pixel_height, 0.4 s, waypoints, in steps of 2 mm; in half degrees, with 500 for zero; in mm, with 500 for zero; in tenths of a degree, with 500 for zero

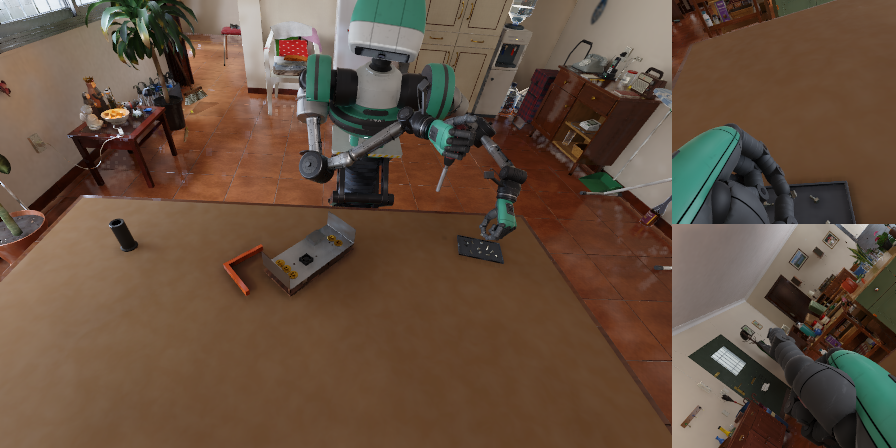R 387 325 697, 94 -7 -32, -33 -10 -94, 0, tips 66 94 79, 22 41 74, 5 35 64, -11 35 65, -29 45 73. L 543 690 726, -38 92 -7, -12 3 99, 0, tips 17 -39 106, 19 -52 108, 6 -43 70, -10 -40 63, -22 -39 57. Base. Camera 1515, 5 68 74, 100 -7 0

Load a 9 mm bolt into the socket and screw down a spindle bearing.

R483136595500500501500t498501500i500500496m500501497r500501498l500500499 L468231424486476521500t500498499i500502499m500500500l500500500 B500500500
